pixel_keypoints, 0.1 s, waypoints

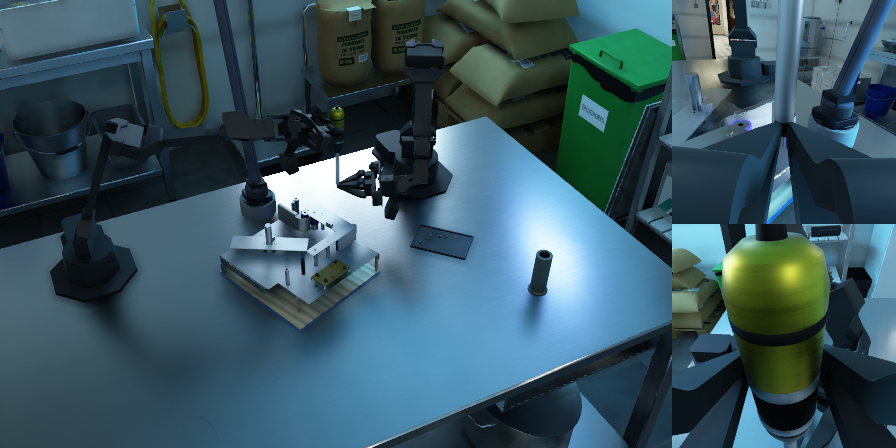R 8 -228 1852, 80 -6 60, 53 52 -67, 34. L 14 -96 1953, -99 10 11, 2 -62 78, 3. Camera 1308, -1 -78 -63

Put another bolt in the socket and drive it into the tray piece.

R462357500497352499507365501 L551435501505440498504445502
